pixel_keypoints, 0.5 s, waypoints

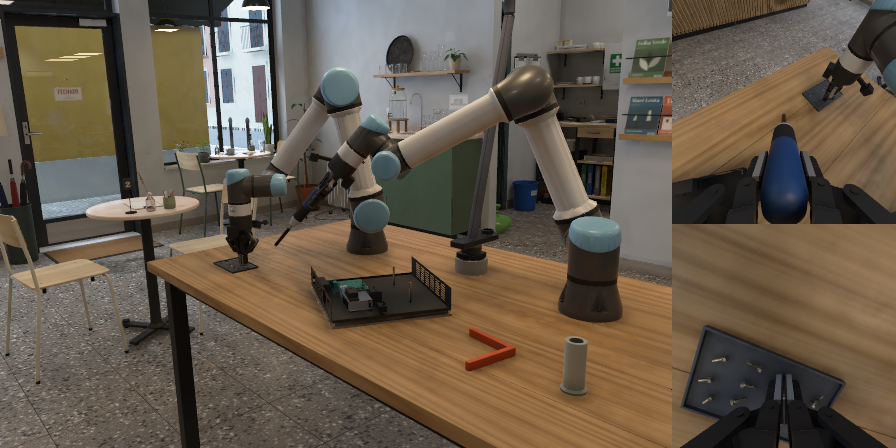R -312 114 1967, 3 97 22, 86 9 -50, 1. L -61 -75 1719, -63 72 29, 2 -36 93, 32. Camera 567, -3 -97 -22

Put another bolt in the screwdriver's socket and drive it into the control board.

R405494499406545498408546500 L504415500479458491478462509
